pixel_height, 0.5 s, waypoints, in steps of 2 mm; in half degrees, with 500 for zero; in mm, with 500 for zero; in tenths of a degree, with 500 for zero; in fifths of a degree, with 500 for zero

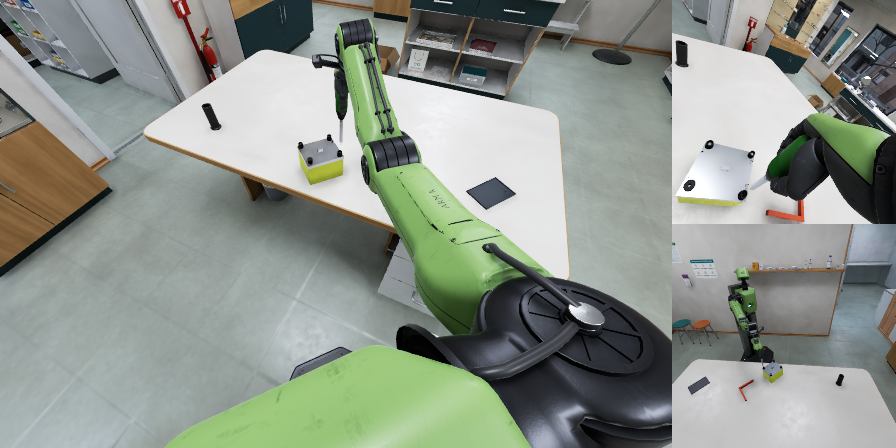R 16 401 695, 0 100 0, -7 0 100, 28, tips 15 24 124, 23 67 125, 6 67 125, -10 43 55. Base. Head -22 56. Camera 1435, 0 83 56, 100 0 0

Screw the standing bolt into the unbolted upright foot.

R339109511500500500485t504532488i499482494m499485494 B499500501 E500499
